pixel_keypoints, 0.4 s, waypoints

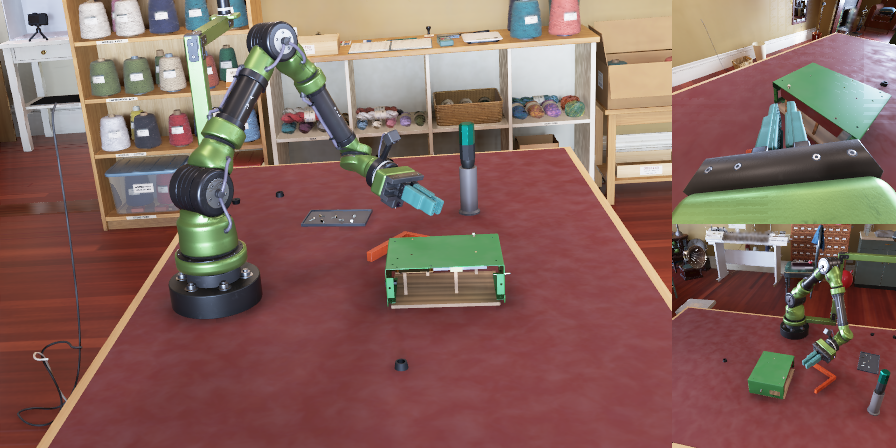R 186 -35 1717, 66 47 -58, -70 13 -70, 11. Camera 680, -8 -94 -34

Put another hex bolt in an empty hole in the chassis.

R525398537561465559554465557
